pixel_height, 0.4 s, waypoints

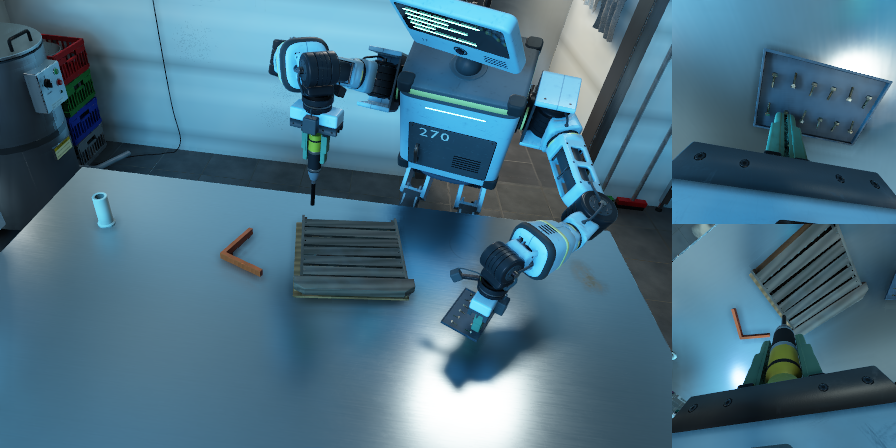R -6 605 1004, 0 100 0, 93 0 -36, 32. L 412 922 787, -1 100 0, 59 1 81, 2. Base. Camera 937, 5 63 78, 100 -7 0

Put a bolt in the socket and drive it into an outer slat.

R319155331500500500482 L477321025500500500501 B500500500
